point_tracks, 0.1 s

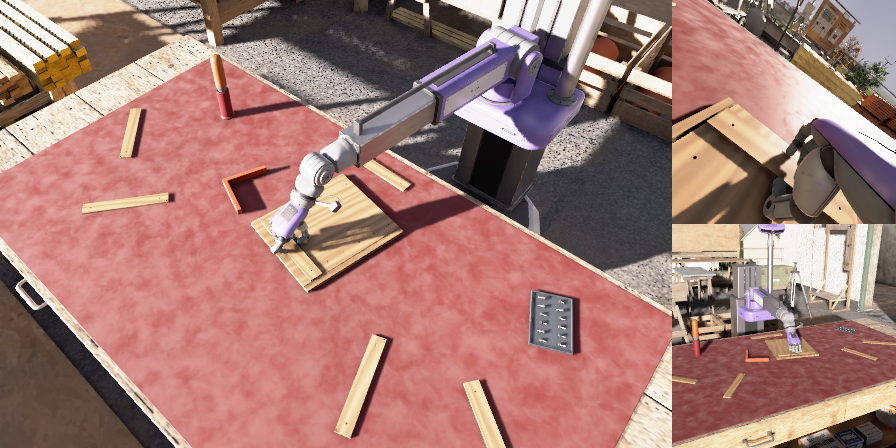R -114 64 1348, 4 67 75, -78 49 -39, 16, tips 17 23 105, 17 72 105, 7 35 83, -8 30 75, -18 31 67. Base. Camera 1092, 0 -63 -77
0: (286.0, 216.6, 1.259)
1: (296.8, 244.3, 1.355)
2: (285.6, 251.4, 1.341)
3: (0.017, 0.023, 0.105)
4: (0.017, 0.072, 0.105)
5: (0.007, 0.035, 0.083)
6: (-0.008, 0.030, 0.075)
7: (-0.018, 0.031, 0.067)
base: (0.000, 0.000, 0.000)

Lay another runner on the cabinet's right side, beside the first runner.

0: (286.2, 216.1, 1.257)
1: (297.0, 243.9, 1.354)
2: (285.8, 250.9, 1.340)
7: (-0.018, 0.031, 0.068)
